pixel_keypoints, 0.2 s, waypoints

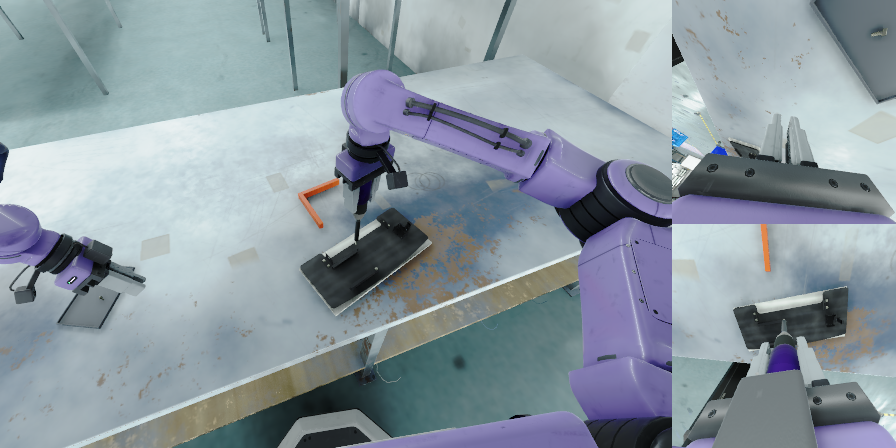R 47 -49 587, -2 59 81, 79 -49 38, 37. L -410 125 607, 50 52 69, -43 -54 72, 11. Base. Camera 631, 0 -62 -78

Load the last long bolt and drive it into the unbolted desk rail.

R529391496519465509526458486 L221544505286581500280601500 B500500500
